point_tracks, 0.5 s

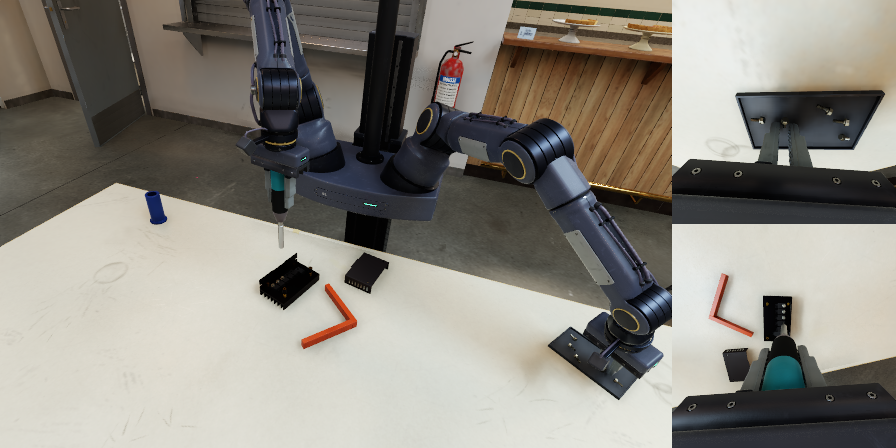R -117 -54 779, -7 83 56, -87 -33 38, 33. L 565 293 763, 25 69 68, -46 -53 71, 11. Base. Camera 1420, 6 -82 -57
0: (278.7, 144.0, 0.712)
1: (289.9, 201.5, 0.769)
2: (269.5, 193.9, 0.789)
10: (623.5, 336.6, 0.681)
11: (599.9, 358.2, 0.774)
12: (614.5, 370.1, 0.752)
base: (0.000, 0.000, 0.000)

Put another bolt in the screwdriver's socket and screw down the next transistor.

0: (278.6, 143.5, 0.711)
1: (283.4, 198.7, 0.774)
2: (275.7, 195.8, 0.782)
10: (623.3, 336.6, 0.682)
11: (602.1, 360.2, 0.771)
12: (611.6, 368.0, 0.756)
